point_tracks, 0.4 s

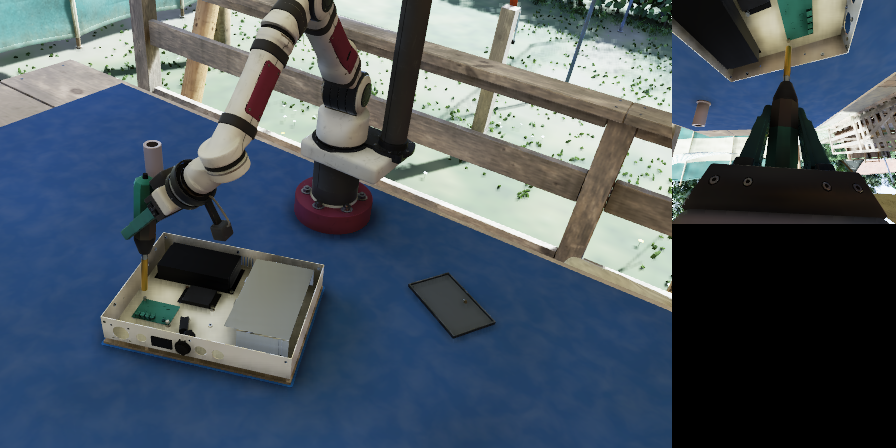R -317 5 980, -68 39 62, -50 37 -78, 34. Camera 768, 9 -81 -58
0: (177.0, 194.6, 0.905)
1: (151.0, 219.7, 1.001)
2: (125.8, 232.2, 0.959)

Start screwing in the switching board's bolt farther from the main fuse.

0: (184.9, 193.5, 0.922)
1: (148.8, 224.3, 1.000)
2: (139.6, 228.1, 0.984)
